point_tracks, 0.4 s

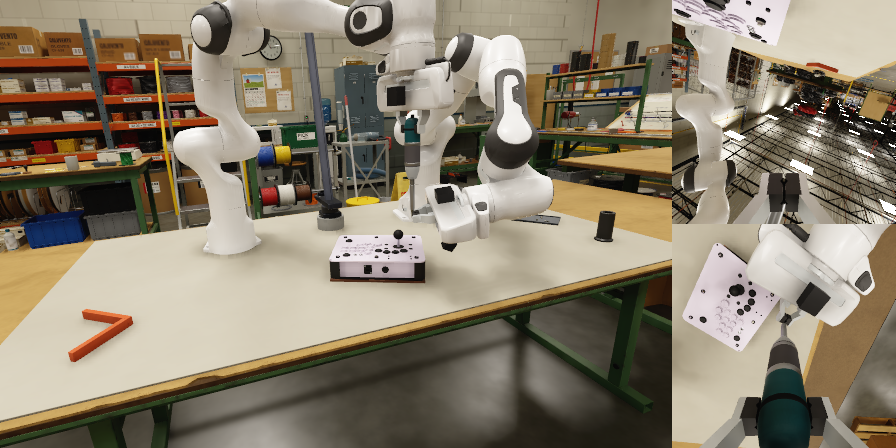R 160 -203 784, 6 96 29, 48 23 -85, 34. L 183 -19 842, -98 17 13, -2 53 -85, 2. Camera 1172, -5 -96 -29
0: (411.2, 64.9, 0.750)
1: (403.1, 126.3, 0.807)
2: (419.7, 126.5, 0.761)
10: (470.6, 205.4, 0.827)
11: (416.9, 217.2, 0.832)
12: (415.3, 212.3, 0.851)

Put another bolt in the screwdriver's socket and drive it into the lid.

0: (411.2, 64.6, 0.750)
1: (408.1, 126.2, 0.793)
2: (414.3, 126.2, 0.776)
10: (469.7, 204.4, 0.828)
11: (416.1, 215.8, 0.835)
12: (414.6, 211.3, 0.852)
